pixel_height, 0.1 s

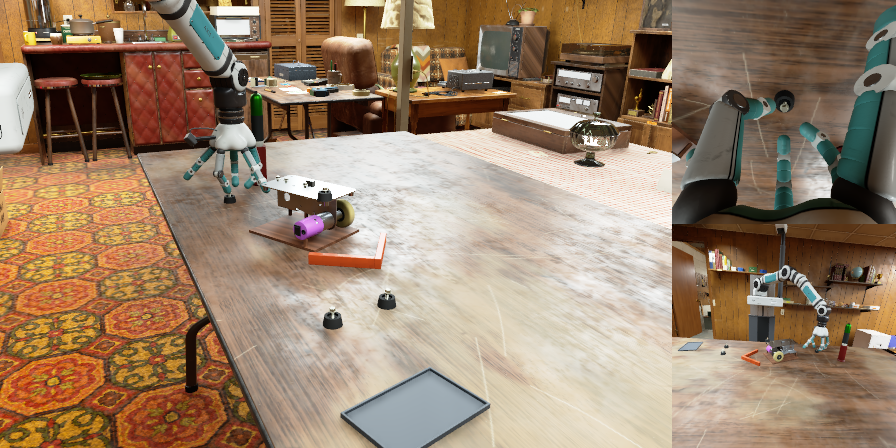R -239 395 1343, 0 100 0, 45 0 89, 43, tips 0 -30 146, 113 -37 129, 17 24 147, -17 24 147, -113 -37 129. Base. Camera 437, 0 35 94, 100 0 0

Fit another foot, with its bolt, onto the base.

R230191023500500500499i499500501m500500500r500500500l500500500 B500500500
